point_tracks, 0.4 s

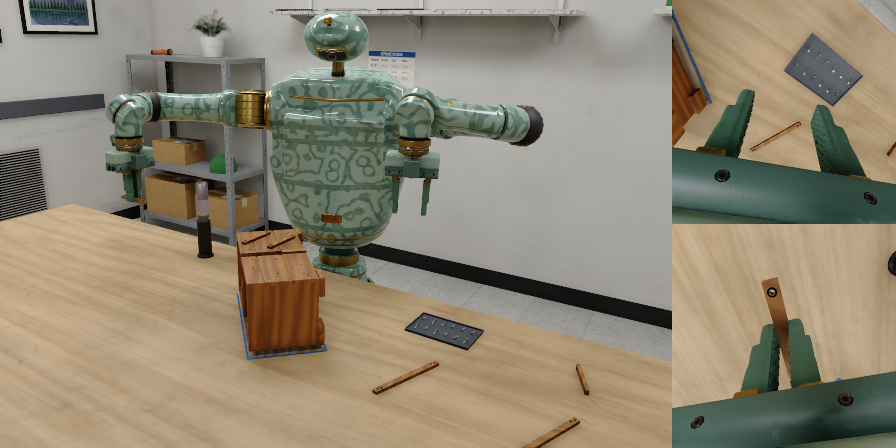R -515 -71 1459, -2 95 32, 57 -25 78, 10. L 158 -34 1237, -3 95 31, 98 8 -16, 50. Base. Camera 626, 2 -95 -32
0: (128.6, 148.6, 1.421)
1: (127.8, 196.5, 1.447)
2: (137.8, 194.1, 1.471)
10: (412.4, 152.2, 1.199)
11: (424.9, 208.5, 1.231)
12: (392.2, 205.9, 1.243)
base: (0.000, 0.000, 0.000)

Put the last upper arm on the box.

0: (155.7, 147.5, 1.369)
1: (156.3, 196.7, 1.399)
2: (162.8, 195.0, 1.415)
10: (424.6, 151.0, 1.200)
11: (437.0, 207.1, 1.232)
12: (404.2, 204.7, 1.244)
